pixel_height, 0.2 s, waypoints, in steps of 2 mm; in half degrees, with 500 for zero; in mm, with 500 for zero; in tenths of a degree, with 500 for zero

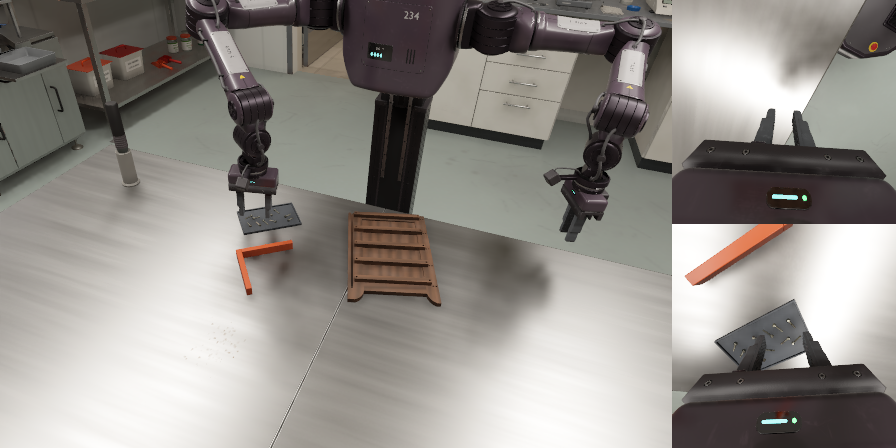R -172 691 956, -4 100 7, -100 -4 4, 53. L 558 643 850, 0 100 -1, 3 1 100, 24. Base. Camera 1490, 3 60 80, 100 -4 0

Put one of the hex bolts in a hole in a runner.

R250210401503461498460 L567231424500500500500 B500500500
